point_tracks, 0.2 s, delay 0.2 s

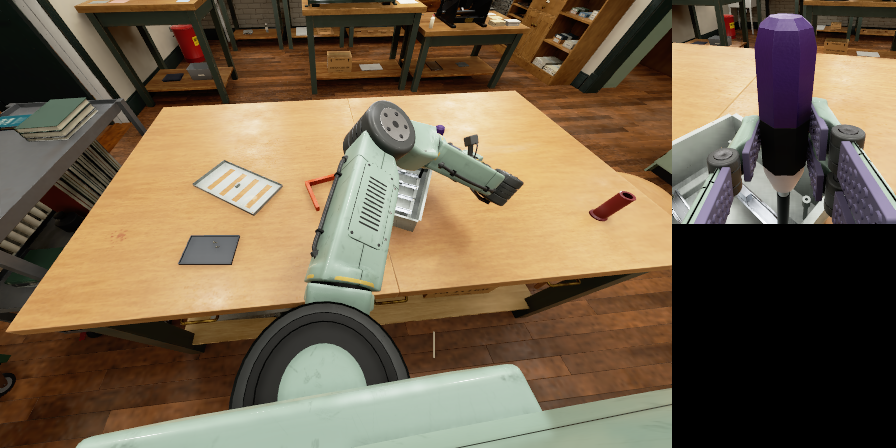R 310 -241 712, -34 -62 70, 94 -27 21, 30. Base. Head -8 54. Camera 1334, 0 -59 -81
0: (460.1, 163.7, 0.628)
1: (425.8, 148.8, 0.707)
2: (439.1, 145.6, 0.718)
base: (0.000, 0.000, 0.000)
head: (-0.138, 0.942)

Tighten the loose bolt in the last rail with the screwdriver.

0: (459.7, 164.3, 0.630)
1: (429.5, 148.7, 0.713)
2: (434.9, 147.4, 0.717)
